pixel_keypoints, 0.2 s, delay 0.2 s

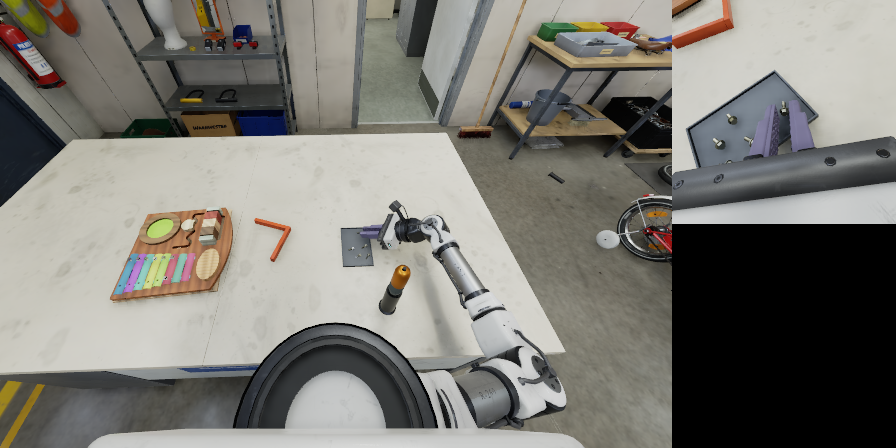R 97 26 817, -76 5 64, 43 -71 56, 14. Base. Head 0 52. Camera 685, 0 -62 -79

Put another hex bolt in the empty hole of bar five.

R561510505526515509529507502 B500500500 E500500
